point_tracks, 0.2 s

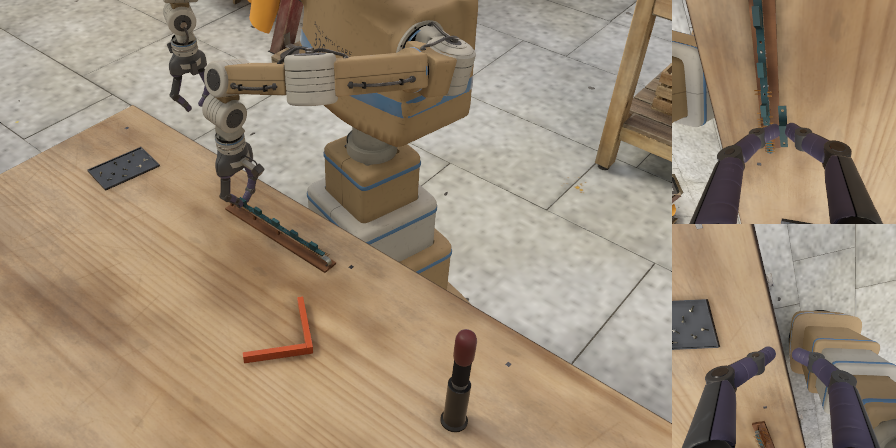R -349 -298 1932, 2 73 68, 83 -39 40, 18, tips 0 -18 146, 0 17 147. L -204 -53 1693, 6 71 70, -65 56 -51, 3, tips 0 8 146, 0 -11 146. Base. Camera 1178, -1 -74 -67
0: (186.3, 60.1, 1.850)
1: (186.6, 105.2, 1.924)
2: (200.6, 100.0, 1.939)
3: (0.000, -0.018, 0.146)
4: (0.000, 0.017, 0.147)
10: (232.5, 155.9, 1.609)
11: (237.2, 201.3, 1.688)
12: (244.6, 195.6, 1.699)
13: (0.000, 0.008, 0.146)
14: (0.000, -0.011, 0.146)
base: (0.000, 0.000, 0.000)

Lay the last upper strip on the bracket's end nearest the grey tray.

0: (186.4, 60.1, 1.850)
1: (186.7, 105.2, 1.924)
2: (200.7, 100.0, 1.939)
4: (0.000, 0.018, 0.147)
10: (232.7, 156.1, 1.608)
11: (237.7, 201.1, 1.688)
12: (244.3, 196.0, 1.698)
13: (0.000, 0.000, 0.142)
14: (0.000, 0.001, 0.141)
base: (0.003, -0.017, -0.007)
